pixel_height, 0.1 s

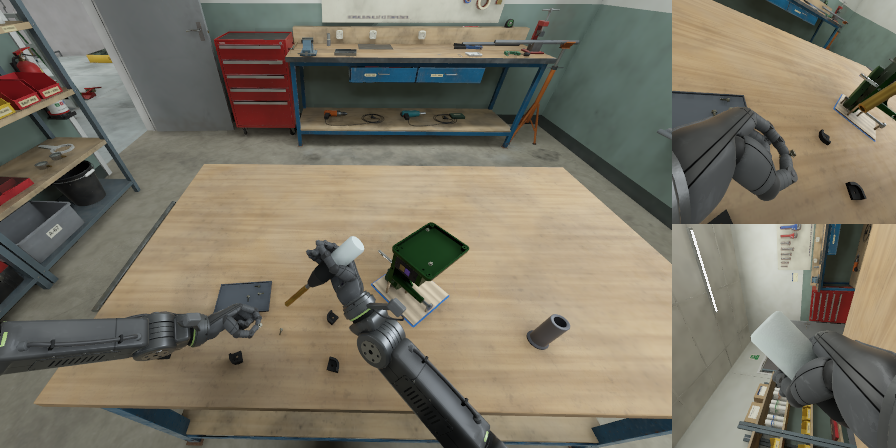R -31 373 321, -74 -65 15, 8 14 99, 0, tips 14 45 98, 17 47 105, 4 35 100, -11 44 104, -24 55 92. L -175 594 272, 86 47 -20, -7 -27 -96, 0, tips 15 -34 90, 16 -45 91, 5 -38 54, -9 -35 48, -18 -35 44. Base. Camera 672, 0 69 72, 100 0 0

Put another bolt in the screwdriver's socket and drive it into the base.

R317248299500500500500t507527479i499470482m500499500r500500500l500499500 L259327078t501496498i500502499r500500500l500500500 B500500500
